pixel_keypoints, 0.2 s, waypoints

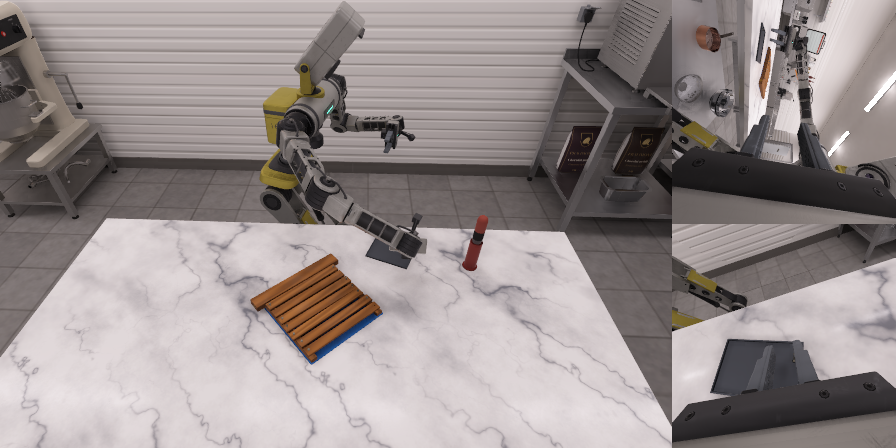R 237 68 1345, 15 4 99, 98 9 -15, 26. L 211 -326 1671, -32 62 -72, -1 -76 -65, 40. Base. Camera 987, -1 -76 -65

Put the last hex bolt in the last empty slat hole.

R568541512565534510577538507 L556362500550374502549389498 B500500500
